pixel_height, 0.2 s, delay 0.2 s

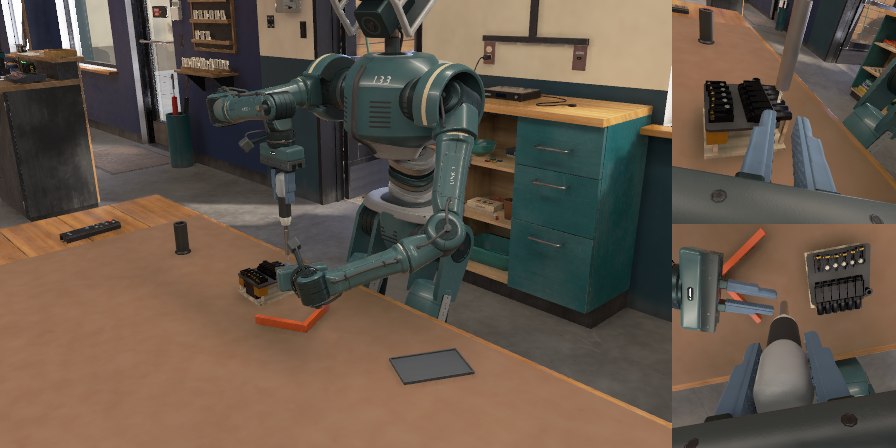R -132 439 1467, 0 100 0, -65 0 76, 35. L -116 607 1445, -26 16 95, 96 0 26, 15. Base. Camera 722, -1 33 94, 100 3 0

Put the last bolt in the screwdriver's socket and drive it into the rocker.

R264197271500500500466 L305256150485500496553 B500500500
